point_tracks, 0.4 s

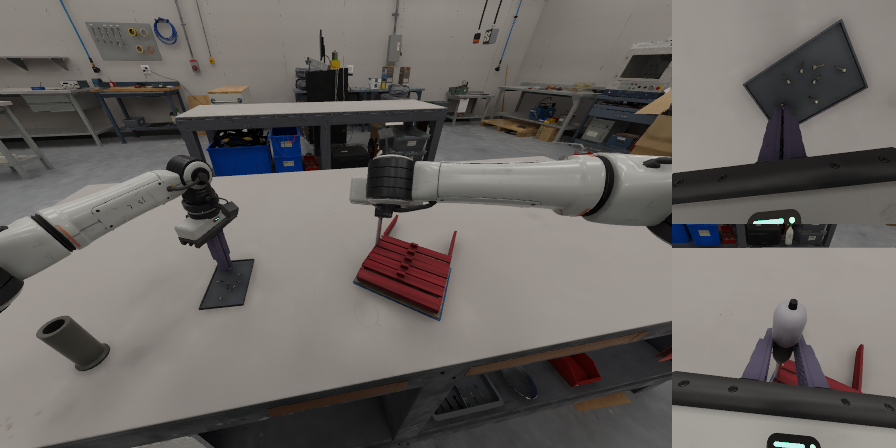R 116 -57 558, 17 0 99, 98 11 -17, 30. L -293 109 594, -1 82 58, -28 55 -79, 2. Base. Camera 445, 0 -82 -57
0: (384.0, 193.9, 0.440)
1: (371.7, 199.1, 0.562)
2: (391.9, 201.0, 0.554)
10: (210.6, 227.8, 0.525)
11: (221.8, 267.1, 0.585)
12: (227.2, 261.4, 0.602)
base: (0.000, 0.000, 0.000)

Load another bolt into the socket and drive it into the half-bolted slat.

0: (373.5, 192.9, 0.446)
1: (368.3, 200.0, 0.567)
2: (384.3, 200.0, 0.558)
10: (207.8, 220.4, 0.514)
11: (221.3, 261.0, 0.575)
12: (226.4, 255.8, 0.591)
